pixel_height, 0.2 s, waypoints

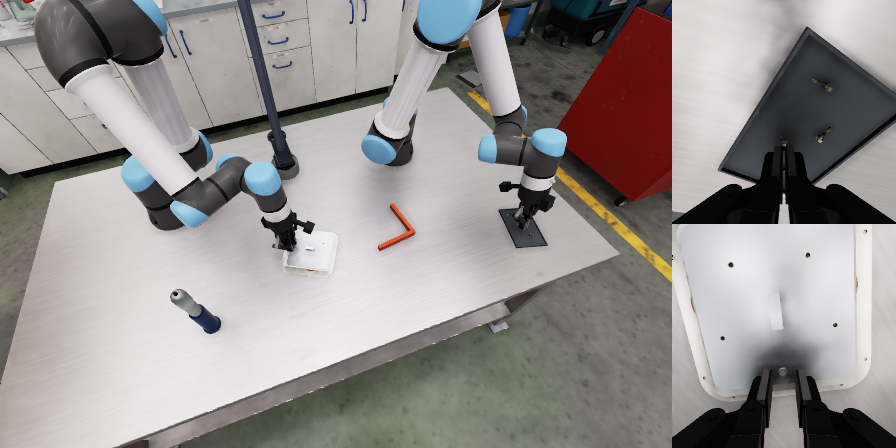R -167 786 493, 9 100 -3, -28 -1 -96, 19. L 555 790 553, 15 97 -21, 81 1 59, 2. Camera 829, -3 81 58, 100 4 0

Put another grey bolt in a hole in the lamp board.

R290242043500500500501 L523218062500500501498
